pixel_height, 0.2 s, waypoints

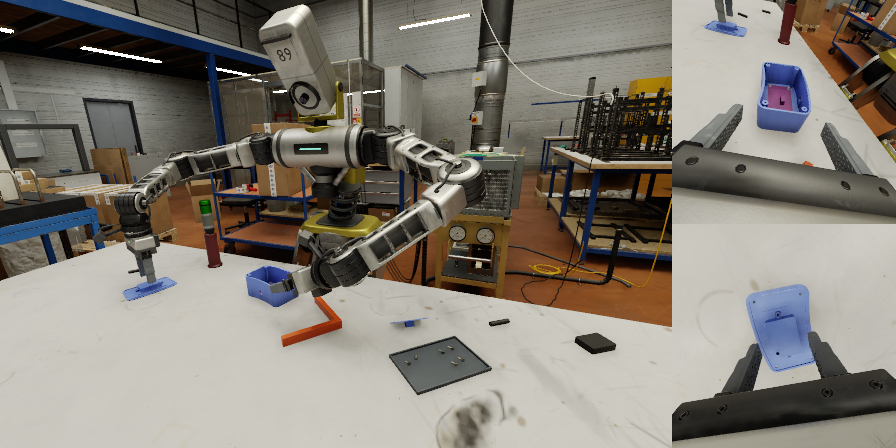R -554 364 816, 0 100 0, -72 0 70, 60. L -116 334 683, -62 43 65, 73 0 69, 100. Base. Camera 406, -1 28 96, 100 5 0

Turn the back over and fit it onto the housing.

R147277034500499500500
